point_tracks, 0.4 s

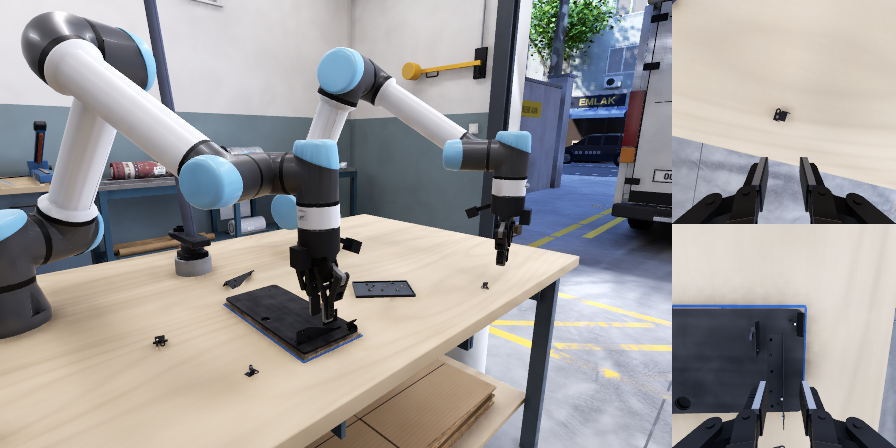R -28 150 707, 2 98 21, 66 14 -74, 30. L 416 75 957, 0 97 22, 54 -19 82, 30. Camera 379, 0 -98 -22
0: (318.1, 241.1, 0.682)
1: (311.8, 300.3, 0.725)
2: (328.8, 308.4, 0.688)
10: (506.3, 205.7, 0.931)
11: (503.5, 250.5, 0.978)
12: (499.9, 255.6, 0.937)

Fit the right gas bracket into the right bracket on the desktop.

0: (316.7, 240.4, 0.678)
1: (311.9, 300.9, 0.716)
2: (325.9, 307.0, 0.689)
10: (506.3, 205.6, 0.931)
11: (503.5, 250.5, 0.978)
12: (499.9, 255.6, 0.937)
